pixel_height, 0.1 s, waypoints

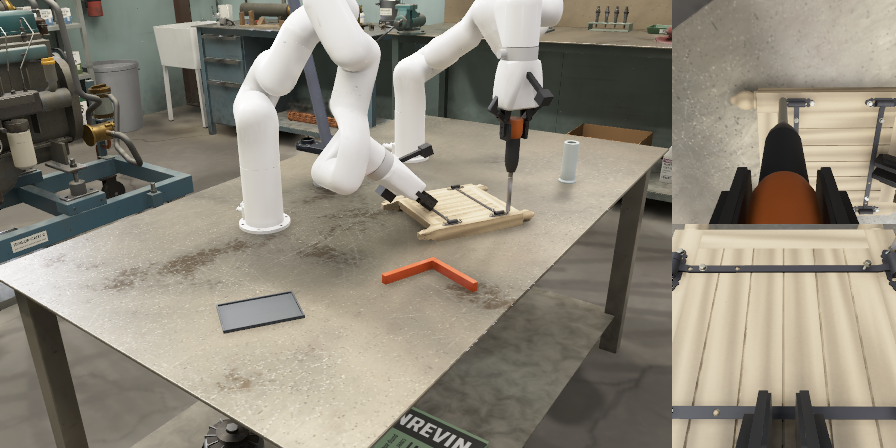R 196 538 1388, 71 66 27, 35 0 -94, 14. L 385 359 1348, 0 100 -3, -94 -1 -34, 37. Camera 596, -1 39 92, 100 3 0

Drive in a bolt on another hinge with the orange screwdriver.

R424200053499500502501 L513128235501500501463
